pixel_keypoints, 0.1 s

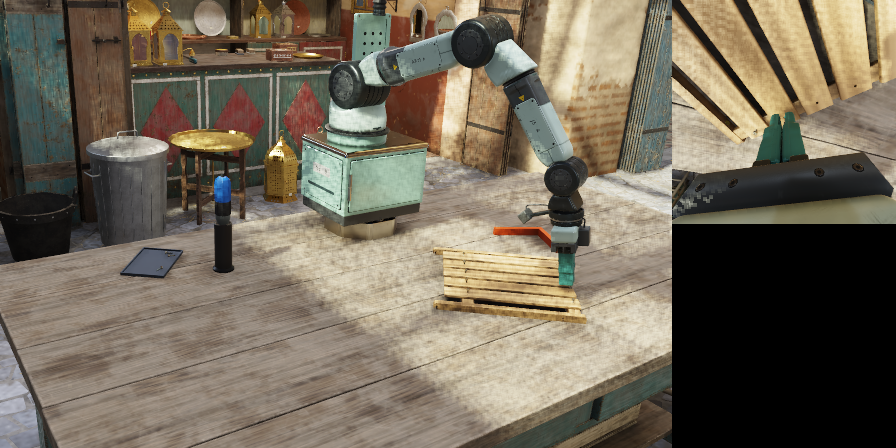R 490 115 1475, 10 96 28, 42 -29 86, 6. Camera 645, 4 -94 -35

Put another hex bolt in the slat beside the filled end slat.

R727502502726584503728579500
